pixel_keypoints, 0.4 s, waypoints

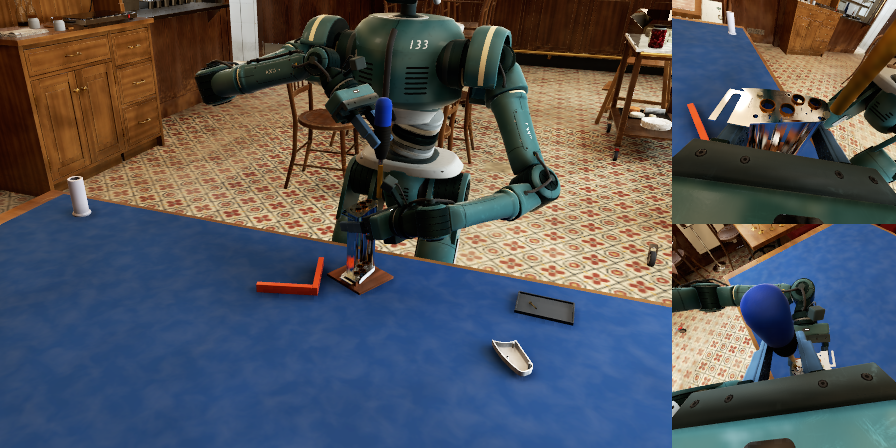R 90 -174 1150, 57 80 -17, -65 32 -69, 34. L 52 -7 1218, -62 -2 78, 75 -29 60, 75. Base. Camera 670, 1 -90 -44

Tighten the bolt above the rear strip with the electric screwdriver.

R507304502543369492538372512 L562495500537486498508502502 B500500500
